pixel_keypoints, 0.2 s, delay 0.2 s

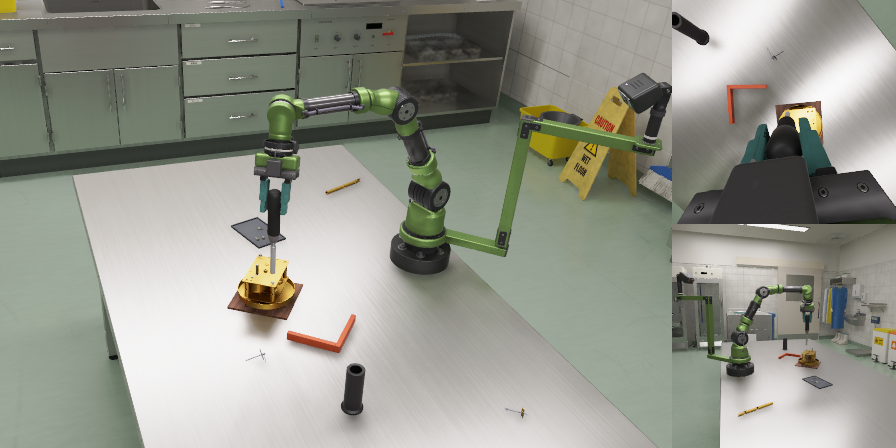R -141 -37 1612, -10 97 23, -99 -13 9, 36. Camera 1079, 7 -87 -50

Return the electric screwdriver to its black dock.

R445394488444475489435472487
